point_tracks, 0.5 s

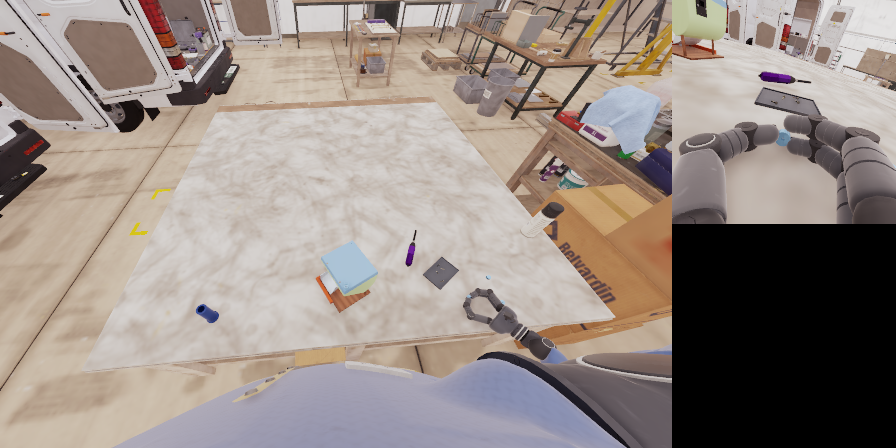R 562 305 948, -58 -48 65, 76 -61 23, 7, tips 0 -17 158, 15 9 158, -15 14 160. Base. Head -4 51. Camera 959, -1 -62 -78
0: (497.7, 316.3, 0.870)
1: (465.7, 297.1, 0.945)
2: (469.6, 292.8, 0.952)
3: (0.000, -0.017, 0.158)
4: (0.015, 0.009, 0.158)
5: (-0.015, 0.014, 0.160)
base: (0.000, 0.000, 0.000)
head: (-0.066, 0.896)

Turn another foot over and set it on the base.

0: (496.7, 317.1, 0.873)
1: (465.4, 297.3, 0.949)
2: (468.4, 294.1, 0.954)
3: (0.000, -0.013, 0.156)
5: (-0.015, 0.007, 0.157)
